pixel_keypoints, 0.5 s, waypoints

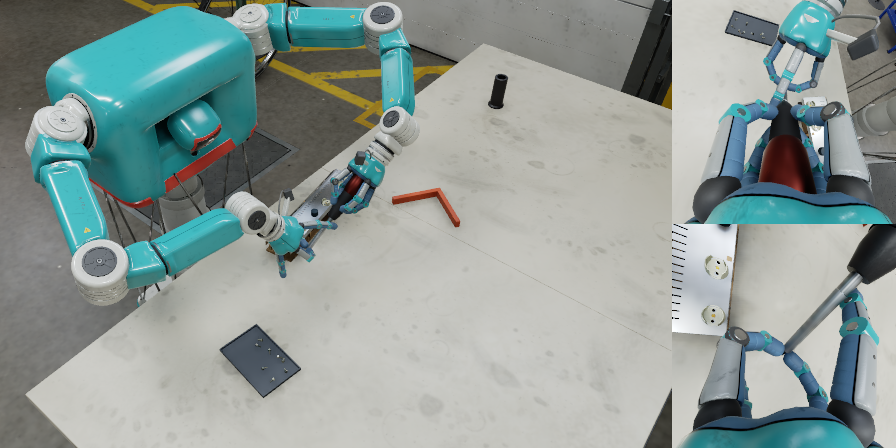R -59 57 1389, 54 37 76, 46 62 -63, 5, tips 0 -9 109, 75 0 122, 0 9 110, -83 0 119. L 11 -41 1375, -60 80 9, -73 -50 -46, 22, tips 0 19 121, 18 0 120, 0 -17 120, -18 0 121. Base. Camera 1091, 0 -71 -70

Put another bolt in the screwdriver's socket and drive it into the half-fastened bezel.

R440508500471532498474541501t500500500i500500500m500500500r499500500 L544389498507450501516460496t500479487i470506479m503525483r529506479 B500500500
